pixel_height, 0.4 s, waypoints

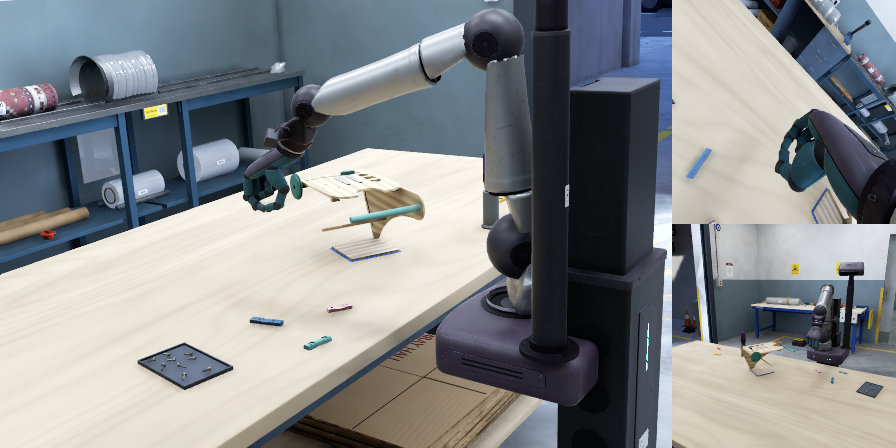R -160 437 1580, 1 100 1, -87 1 49, 0, tips 18 40 106, 19 52 108, 7 45 62, -10 43 56, -22 42 51. Base. Camera 622, -2 28 96, 100 6 0

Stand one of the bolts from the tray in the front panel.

R288188205513527490500t502515490i504485488m500500501r500500500l501499501 B500500500
